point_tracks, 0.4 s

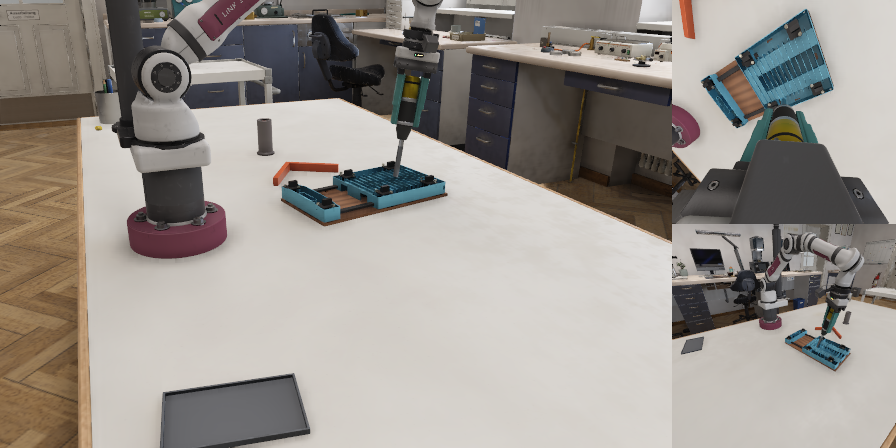R 140 -211 1192, -15 94 32, 99 13 7, 33. Camera 1186, 0 -93 -38
0: (415.6, 57.7, 1.154)
1: (391.4, 116.6, 1.190)
2: (417.0, 120.4, 1.194)

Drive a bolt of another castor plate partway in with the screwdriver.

0: (421.9, 54.5, 1.158)
1: (413.3, 114.4, 1.210)
2: (422.7, 115.6, 1.200)
